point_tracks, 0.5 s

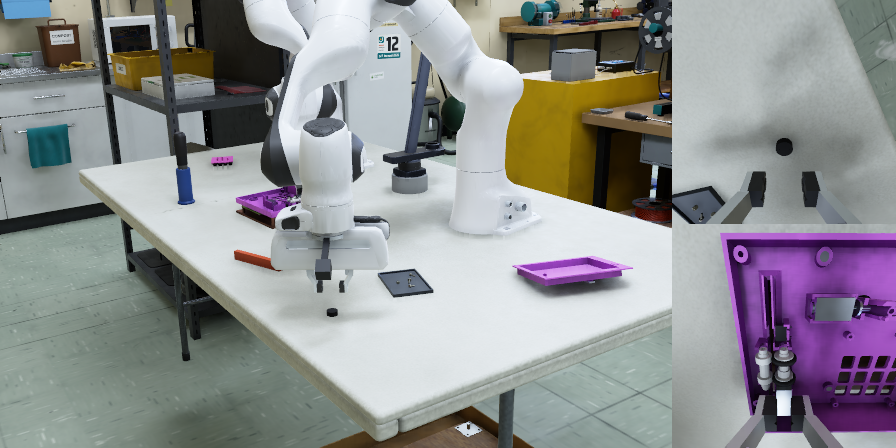R -82 -82 1862, 3 95 31, -58 -24 78, 10. L -9 107 1293, 4 95 31, -99 1 10, 30. Camera 555, -4 -95 -31
0: (299.9, 143.3, 1.824)
1: (305.5, 191.6, 1.850)
2: (298.9, 189.2, 1.874)
10: (327.0, 218.6, 1.256)
11: (315.8, 284.2, 1.295)
12: (344.3, 284.2, 1.290)

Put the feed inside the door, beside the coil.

0: (299.9, 144.7, 1.825)
1: (304.4, 192.5, 1.855)
2: (300.1, 190.9, 1.870)
